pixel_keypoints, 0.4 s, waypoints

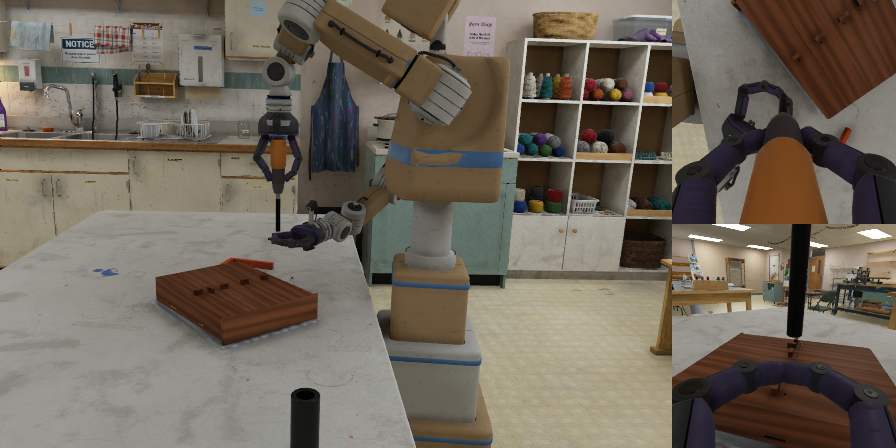R -137 46 1417, -58 16 -80, -81 -15 56, 0, tips 0 -6 130, 0 4 130. L -136 -113 1388, -3 97 24, -100 -1 -9, 23, tips 0 19 146, 0 -20 145. Base. Camera 506, 3 -97 -23

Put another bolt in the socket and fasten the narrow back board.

R481507519455524522449521521t500505497i500493497 L442344498435421498448422497t500472487i500541476 B500500500
